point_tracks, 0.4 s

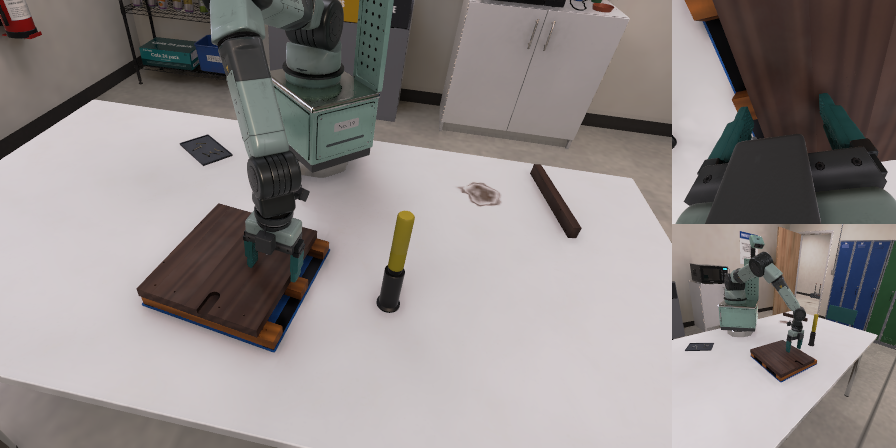R -125 85 858, -10 75 65, -94 -29 19, 84. Camera 684, 5 -76 -65
0: (273.1, 220.1, 0.780)
1: (296.8, 273.2, 0.848)
2: (249.8, 257.3, 0.868)

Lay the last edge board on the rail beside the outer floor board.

0: (291.3, 200.5, 0.784)
1: (311.9, 258.2, 0.842)
2: (266.8, 245.1, 0.862)
